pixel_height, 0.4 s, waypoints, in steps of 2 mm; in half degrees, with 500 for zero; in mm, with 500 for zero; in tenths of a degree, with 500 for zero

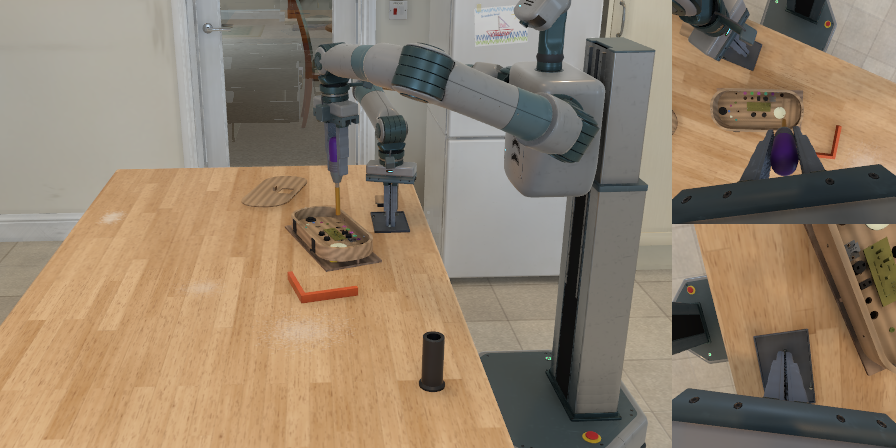R 142 786 2043, 1 100 2, -97 0 25, 2. L -1 567 1831, 3 100 2, 53 0 -85, 34. Base. Camera 1562, 0 36 93, 100 1 0

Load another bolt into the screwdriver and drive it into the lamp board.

R390217392499499500501 L341164499503499501494 B500500500
